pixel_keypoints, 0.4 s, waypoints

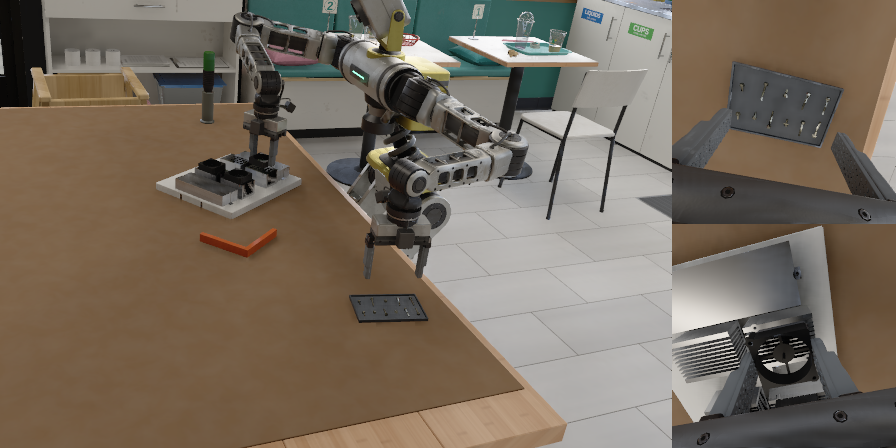R -199 -180 1963, -11 89 44, 84 32 -43, 52. L 118 98 1486, -10 89 44, 97 0 23, 100. Base. Camera 818, 11 -89 -44

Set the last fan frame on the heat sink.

R429338501417396500435406502 L564492500583569500528570500 B500500500
